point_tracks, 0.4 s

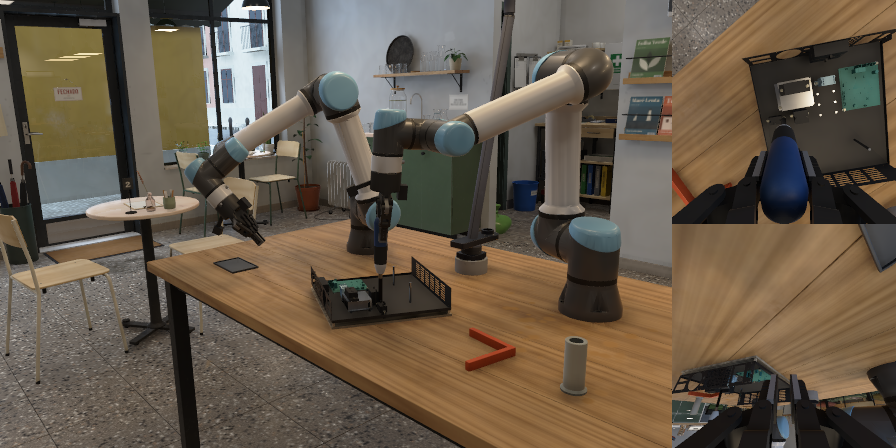R -243 41 1795, 67 74 4, 19 -22 96, 12. L 116 17 1455, -5 97 22, -3 -22 97, 32. Camera 567, -3 -97 -22
0: (229.7, 207.2, 1.790)
1: (254.3, 237.6, 1.780)
2: (257.6, 235.0, 1.810)
10: (384.6, 182.2, 1.429)
11: (380.4, 227.5, 1.481)
12: (382.5, 232.4, 1.430)

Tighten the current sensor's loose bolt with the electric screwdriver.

10: (385.6, 170.0, 1.407)
11: (382.2, 217.7, 1.444)
12: (383.0, 219.5, 1.424)
